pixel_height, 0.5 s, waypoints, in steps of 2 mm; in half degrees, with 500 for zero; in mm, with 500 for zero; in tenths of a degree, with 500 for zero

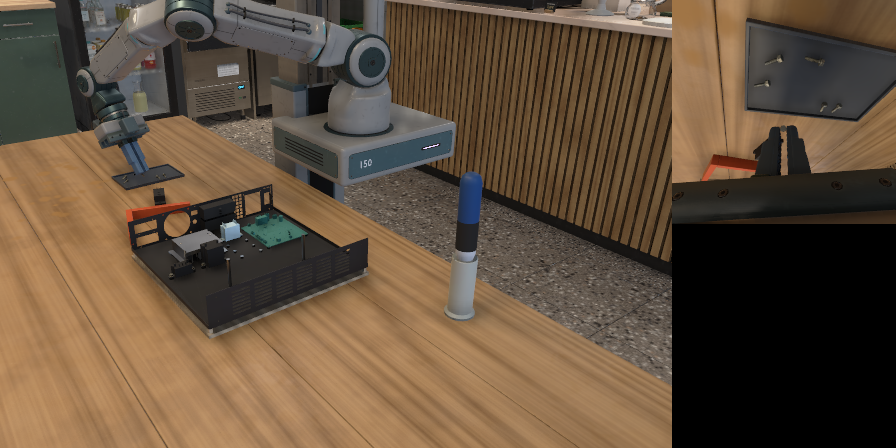R -457 500 1339, 43 85 -31, 58 1 82, 6. Base. Camera 1304, 0 43 90, 100 0 0

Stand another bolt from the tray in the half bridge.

R144168402510438526494 B500500500
